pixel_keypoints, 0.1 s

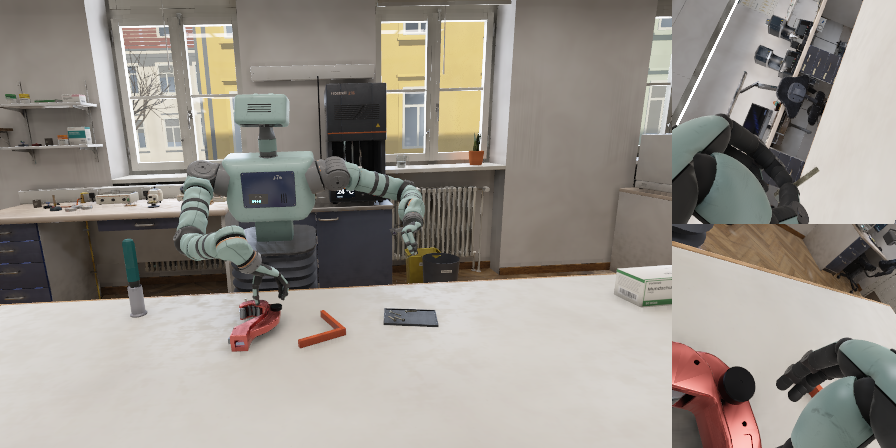R -182 204 1087, 3 98 21, 84 -14 53, 56, tips 13 5 104, 18 73 105, 3 74 105. L 227 91 1146, 18 91 -38, 42 28 86, 0, tips 15 -34 90, 16 -46 91, 6 -37 57. Base. Camera 515, -3 -97 -22

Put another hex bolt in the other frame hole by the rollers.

R430547500421613502445605498t500501500i500500500 L556493503565550502562547503t501498499i500501499m500500500
